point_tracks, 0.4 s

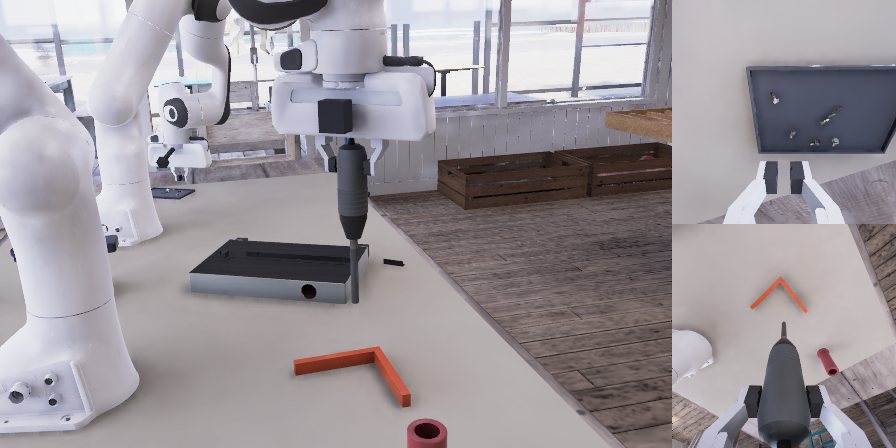R 19 -74 753, 3 95 31, 89 11 -43, 38. L -476 -145 1915, 4 95 30, -95 -5 30, 11. Camera 486, -4 -95 -31
0: (348.5, 60.6, 0.716)
1: (329.9, 160.8, 0.766)
2: (372.9, 164.0, 0.741)
10: (176.5, 137.5, 1.879)
11: (176.8, 175.9, 1.919)
12: (185.5, 176.2, 1.910)

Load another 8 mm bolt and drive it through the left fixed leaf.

0: (348.5, 59.4, 0.716)
1: (343.7, 160.7, 0.758)
2: (358.6, 161.8, 0.749)
10: (175.3, 140.4, 1.884)
11: (175.2, 178.6, 1.925)
12: (184.0, 179.0, 1.916)
